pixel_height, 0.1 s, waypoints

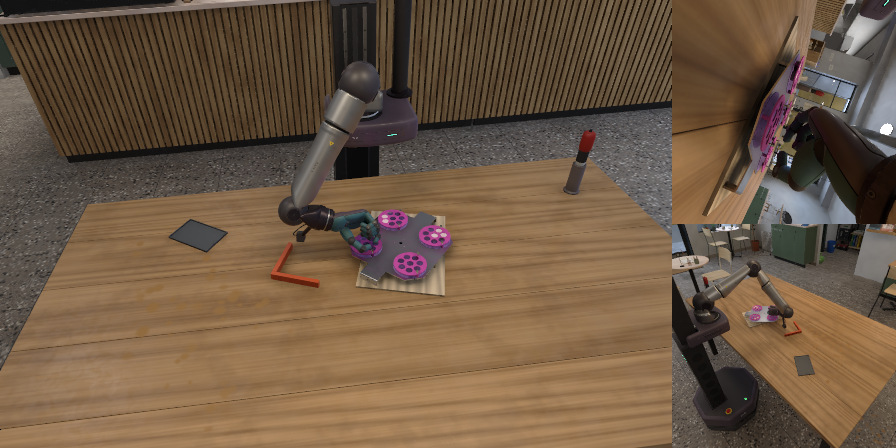R 68 817 921, 70 44 -57, 62 3 78, 7, tips 17 31 107, 18 62 108, 7 43 74, -10 40 66, -22 40 59. Base. Camera 877, -3 62 78, 100 4 0

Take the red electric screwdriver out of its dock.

R377242071482512512501t500501500i500500500m500500500r500500499l500500499 B500500500
